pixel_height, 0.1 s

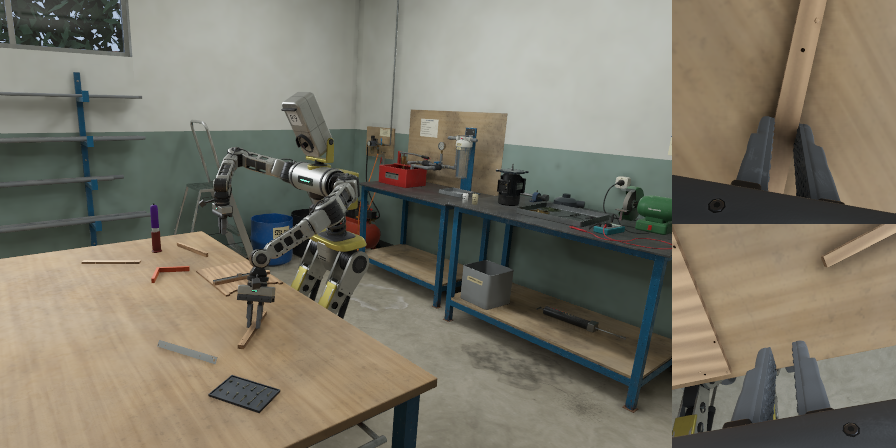R -494 577 2064, 0 100 0, -59 0 81, 16. L -242 690 1381, -5 94 -34, -99 0 14, 18. Base. Camera 708, 1 25 97, 100 -3 0

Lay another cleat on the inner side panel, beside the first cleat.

R222230131500500500500 L253323020500500500492 B500500500
